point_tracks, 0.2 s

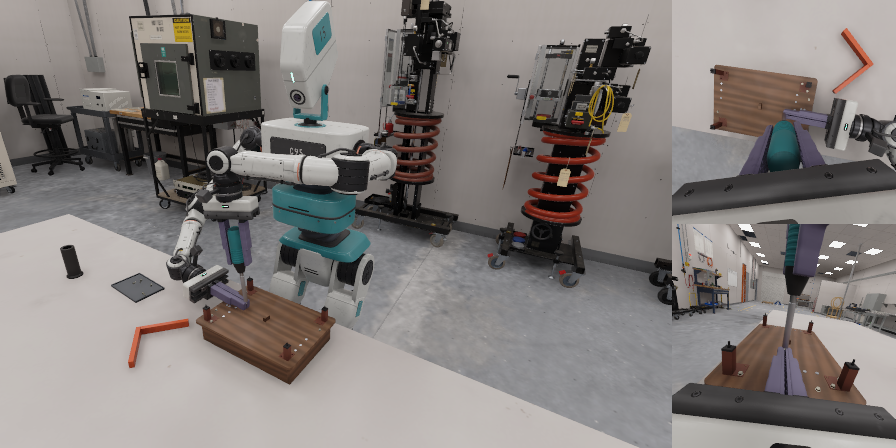R -253 218 998, 86 34 -39, -50 33 -80, 1. L -251 92 947, 6 94 34, -97 -3 24, 37. Base. Camera 687, 4 -92 -40
0: (210.9, 285.0, 1.045)
1: (245.3, 300.7, 1.006)
2: (239.8, 304.6, 0.989)
10: (231.5, 214.8, 0.906)
11: (228.6, 257.9, 0.954)
12: (248.5, 259.0, 0.940)
base: (0.000, 0.000, 0.000)

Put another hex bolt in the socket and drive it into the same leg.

0: (211.0, 287.1, 1.048)
1: (247.1, 302.4, 1.017)
2: (237.7, 309.3, 0.988)
10: (231.7, 215.8, 0.906)
11: (235.3, 259.1, 0.949)
12: (242.2, 259.6, 0.944)
